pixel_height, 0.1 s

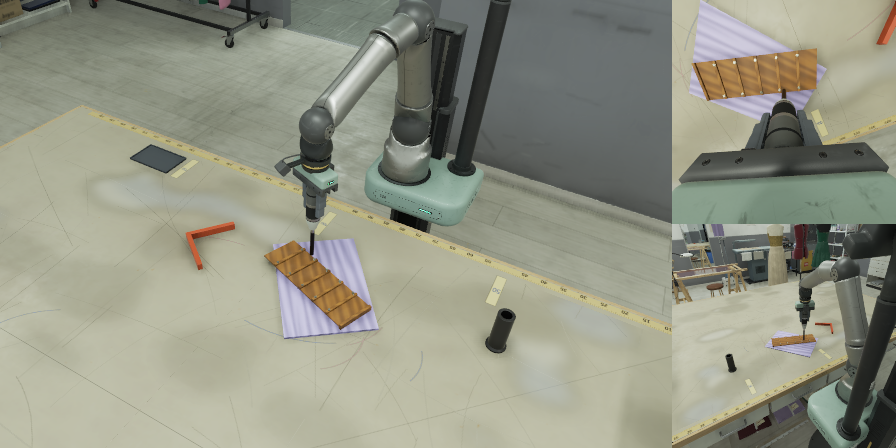R -10 841 1054, 0 100 1, -64 -1 77, 36. Base. Camera 1030, 3 65 76, 100 -5 0

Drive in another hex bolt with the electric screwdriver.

R313206190500500500464
